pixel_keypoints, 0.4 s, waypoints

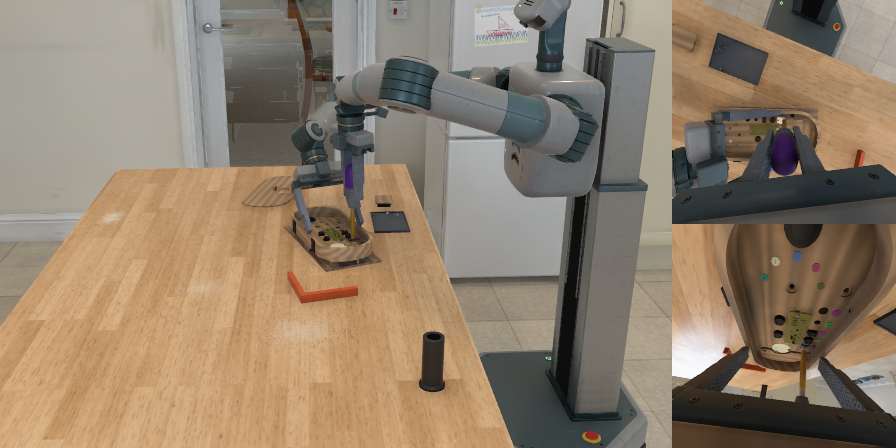R -4 0 2028, 27 89 -36, 93 -14 34, 128. L 43 -77 1989, 4 92 39, 53 31 -79, 34. Base. Camera 1562, -1 -93 -36

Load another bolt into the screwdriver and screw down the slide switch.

R485438500469506500526493501 L515385500521457503511449499 B500500500
